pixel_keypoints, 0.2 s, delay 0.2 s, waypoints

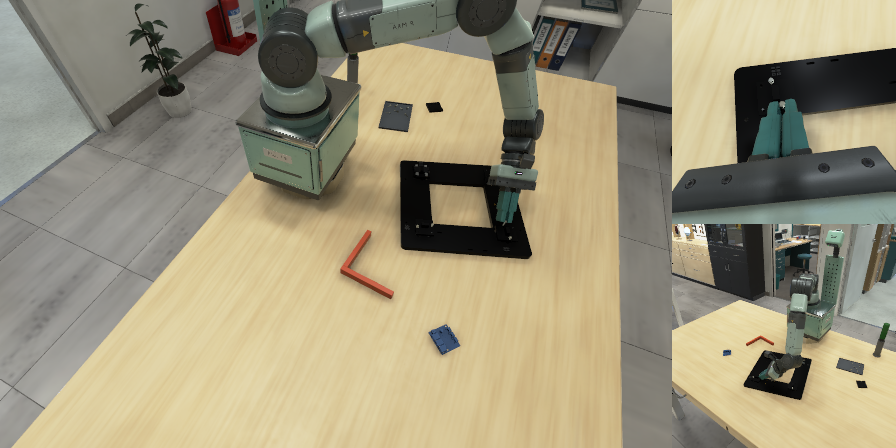R 414 -17 890, -14 98 13, -99 -14 -2, 6. Camera 743, -1 -61 -79

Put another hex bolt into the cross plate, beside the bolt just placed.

R675418504670490503663489503
